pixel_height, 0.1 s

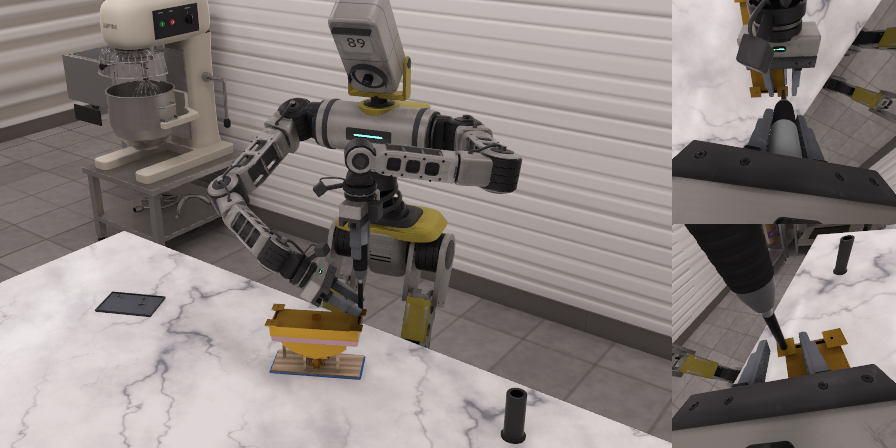R 30 892 1560, 84 53 -13, -15 0 -99, 42. L 38 761 1563, 0 100 -1, 41 1 91, 31. Base. Camera 1031, -1 41 91, 100 2 0

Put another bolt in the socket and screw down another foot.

R350298153501501501500 L359248272500500500490 B500500500
